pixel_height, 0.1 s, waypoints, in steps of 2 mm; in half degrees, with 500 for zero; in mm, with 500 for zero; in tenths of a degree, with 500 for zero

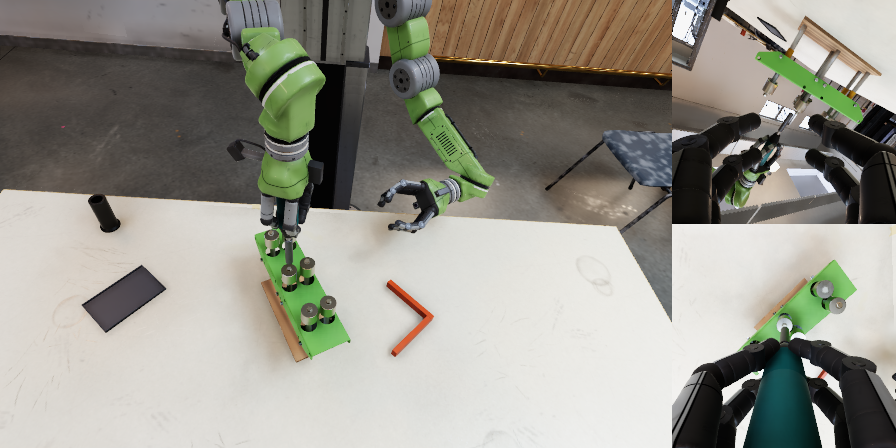R -45 510 453, -1 100 0, 26 1 96, 6, tips 19 -11 145, 18 12 145, -18 12 145, -18 -11 145. L 174 675 638, -88 0 -48, 41 50 -76, 42, tips 18 29 147, 18 -29 147, -18 -29 146, -18 29 147. Base. Camera 1591, 5 75 66, 100 -7 0

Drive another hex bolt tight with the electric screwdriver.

R291216544499506500494t498520489i507473485m507474486r506527485 L391212458500500500499t500499500i500500500m500500500r500501500 B500500500
